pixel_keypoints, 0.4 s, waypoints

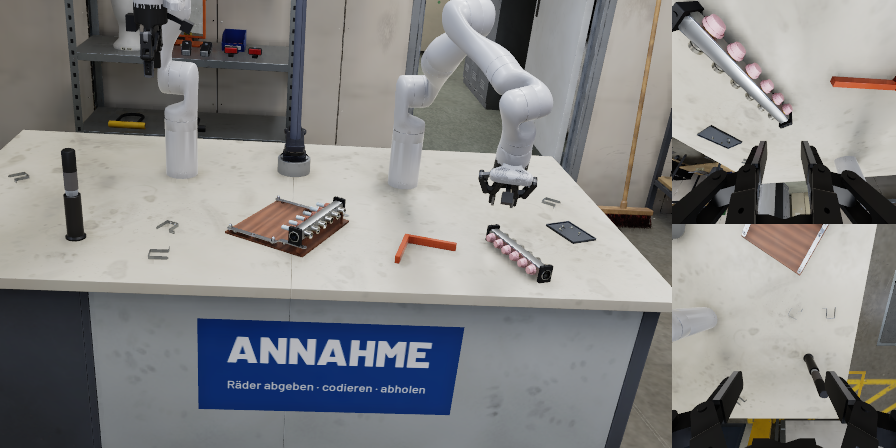R -427 -365 1692, -7 90 42, 5 43 -90, 85. L 398 -62 1731, 4 59 80, -98 -15 15, 38. Camera 1566, 7 -90 -42

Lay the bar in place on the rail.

R315187500 L707442499674484494695482508
